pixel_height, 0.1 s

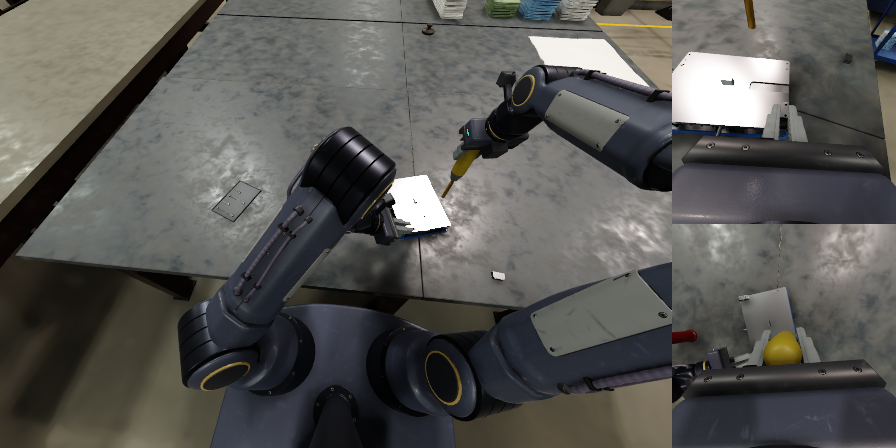R 314 428 450, -3 92 39, 100 1 5, 34. L 209 634 364, 85 51 16, 18 0 -98, 10. Base. Camera 691, 0 86 51, 100 0 0

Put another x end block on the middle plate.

R466153264500500500466 L406227054501500500490
